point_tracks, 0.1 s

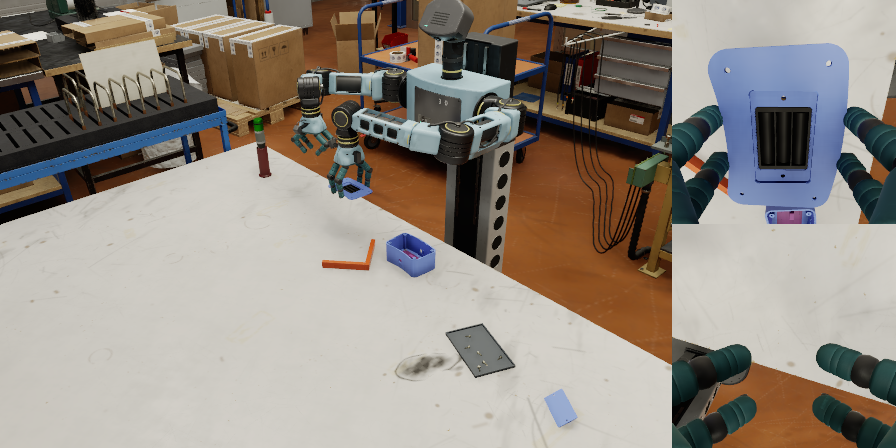R -69 -228 1894, 6 86 51, -85 -22 48, 35, tips 19 -26 110, 19 26 110, -19 26 110, -19 -25 110. L 43 -110 1712, 6 86 51, 81 -34 48, 77, tips 19 47 131, 19 -47 131, -19 -47 131, -19 47 131. Base. Camera 929, -6 -86 -51
0: (310.6, 118.0, 1.833)
1: (320.9, 154.5, 1.880)
2: (306.8, 151.6, 1.907)
3: (0.019, -0.026, 0.110)
4: (0.019, 0.026, 0.110)
5: (-0.019, 0.026, 0.110)
6: (-0.019, -0.025, 0.110)
10: (347.6, 147.7, 1.651)
11: (362.6, 180.4, 1.736)
12: (336.2, 190.6, 1.689)
13: (0.019, 0.047, 0.131)
14: (0.019, -0.047, 0.131)
15: (-0.019, -0.047, 0.131)
16: (-0.019, 0.047, 0.131)
base: (0.000, 0.000, 0.000)

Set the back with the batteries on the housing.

0: (310.7, 118.0, 1.832)
1: (321.0, 154.5, 1.880)
2: (306.8, 151.7, 1.907)
3: (0.019, -0.026, 0.111)
5: (-0.019, 0.026, 0.109)
6: (-0.019, -0.026, 0.110)
10: (351.8, 153.5, 1.597)
11: (365.1, 187.8, 1.677)
12: (342.2, 196.9, 1.638)
13: (0.019, 0.042, 0.131)
14: (0.019, -0.039, 0.131)
15: (-0.019, -0.040, 0.131)
16: (-0.019, 0.039, 0.131)
